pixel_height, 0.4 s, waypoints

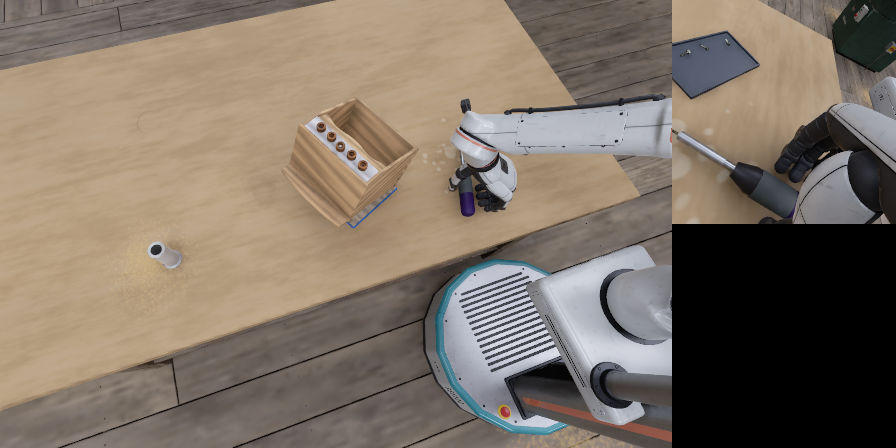R 378 812 411, -16 99 5, 99 16 -4, 56, tips 21 27 177, 30 104 178, 5 105 178, -18 106 172, -39 109 155. Base. Camera 838, 2 94 35, 100 -3 0

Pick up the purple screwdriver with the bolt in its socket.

R466188023500500501486t500508500i500492500m500491500r500491500l500491500 B500500500
